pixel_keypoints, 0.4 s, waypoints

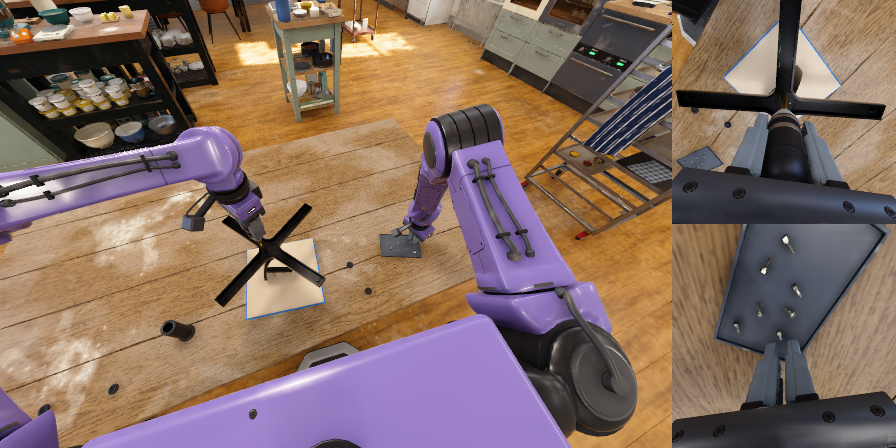R 294 51 841, 17 46 87, -56 -69 46, 10. L -192 10 517, -1 56 83, -77 -53 35, 35. Base. Camera 754, 0 -56 -83

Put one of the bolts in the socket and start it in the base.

R582497500 L399455513411499507424514514 B500500500
